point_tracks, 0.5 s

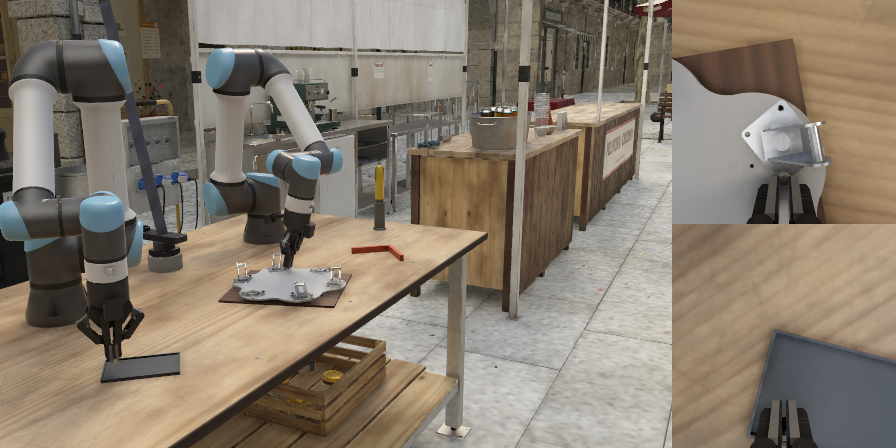R -433 241 1311, -3 95 30, 89 -11 45, 3. L -133 99 1910, -20 93 30, 35 -22 91, 6. Camera 576, -2 -97 -23
0: (107.3, 290.1, 1.275)
1: (105.8, 348.5, 1.306)
2: (117.8, 346.2, 1.316)
10: (295.5, 218.4, 1.874)
11: (289.7, 256.9, 1.922)
12: (285.9, 259.3, 1.898)

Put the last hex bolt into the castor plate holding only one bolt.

0: (115.0, 281.1, 1.291)
1: (122.5, 335.9, 1.335)
2: (131.6, 331.6, 1.347)
10: (295.6, 219.7, 1.875)
11: (289.3, 258.4, 1.920)
12: (286.4, 260.3, 1.902)
